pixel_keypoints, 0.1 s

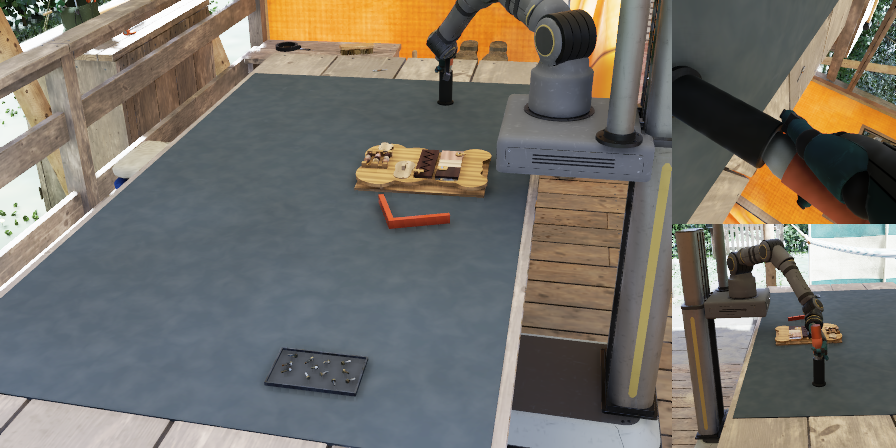R 355 -468 2427, 76 14 64, -59 -28 76, 0, tips 54 82 65, 19 59 86, 4 49 80. Base. Camera 831, -4 -89 -46

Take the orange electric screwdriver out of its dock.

R593241501624258501618257501t500498503i500493494m500496495 B500500500
